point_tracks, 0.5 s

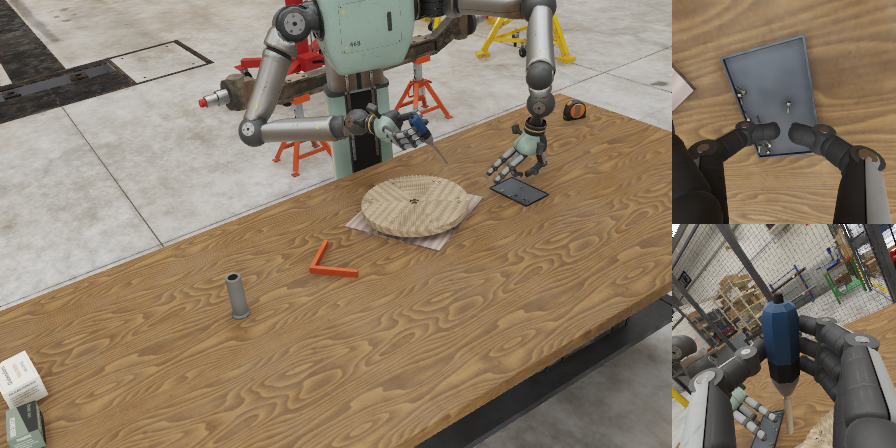R 223 -257 1785, 68 18 -71, -50 82 -27, 25, tips 0 -23 145, 23 20 147, 0 19 146, -23 19 146. L 557 -141 1964, -5 82 56, 96 -12 25, 7, tips 0 13 129, 23 -102 129, 0 -11 131, -23 -103 129. Base. Camera 1801, -11 -84 -53
0: (385.1, 124.2, 1.870)
1: (421.6, 121.3, 1.791)
2: (413.9, 134.2, 1.779)
3: (0.000, -0.023, 0.145)
4: (0.023, 0.020, 0.147)
5: (0.000, 0.019, 0.146)
6: (-0.023, 0.019, 0.146)
10: (531.1, 139.2, 1.896)
11: (526.5, 175.0, 1.967)
12: (518.5, 175.8, 1.960)
13: (0.000, 0.013, 0.129)
14: (0.023, -0.102, 0.129)
15: (0.000, -0.011, 0.131)
16: (-0.023, -0.103, 0.129)
base: (0.000, 0.000, 0.000)

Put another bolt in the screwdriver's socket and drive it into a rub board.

0: (385.1, 124.1, 1.870)
1: (420.4, 123.2, 1.788)
2: (415.2, 131.9, 1.780)
3: (0.000, 0.009, 0.129)
4: (0.023, 0.002, 0.140)
5: (0.000, 0.000, 0.138)
6: (-0.023, 0.000, 0.138)
10: (529.6, 148.7, 1.911)
11: (525.7, 183.6, 1.983)
12: (517.7, 184.8, 1.976)
13: (0.000, 0.013, 0.130)
14: (0.023, -0.101, 0.130)
15: (0.000, -0.011, 0.130)
16: (-0.023, -0.102, 0.129)
